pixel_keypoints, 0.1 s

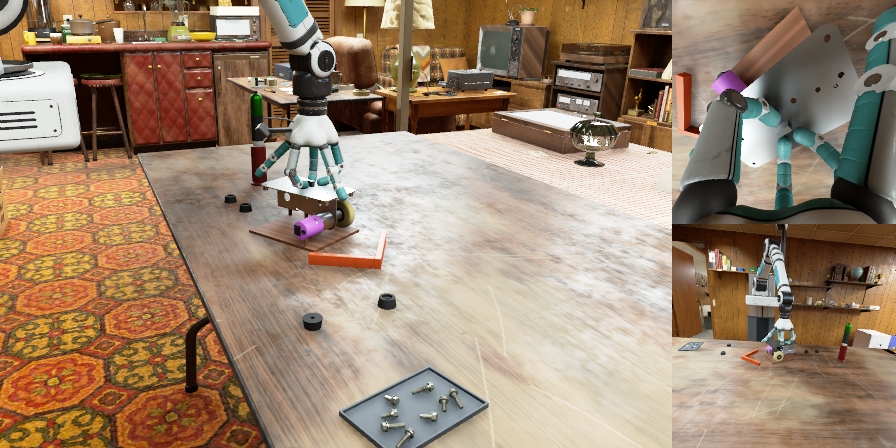R -51 -77 1196, -3 94 34, 63 -25 74, 24, tips 0 -20 132, 113 -36 129, 12 16 132, -12 16 132, -111 -36 131. Base. Camera 437, 0 -94 -35

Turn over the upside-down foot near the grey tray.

R475352498466442497482435500t500500500i500500500m500500500r500500500l498499498 B500500500
